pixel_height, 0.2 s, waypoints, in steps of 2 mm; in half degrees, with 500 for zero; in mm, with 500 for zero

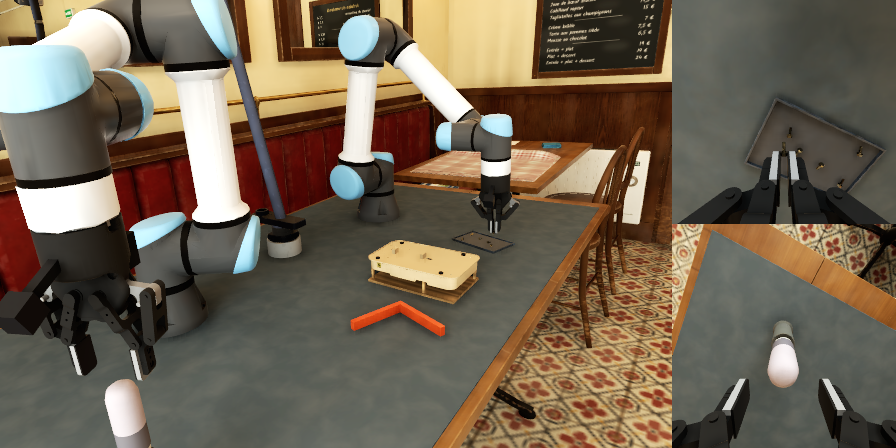R -247 263 401, -1 100 1, -98 -1 19, 61. L 414 427 1200, 5 100 8, -88 1 48, 6. Camera 1257, -2 32 95, 100 6 0

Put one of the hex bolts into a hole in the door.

R112356497500500500501 L482218427514504493495
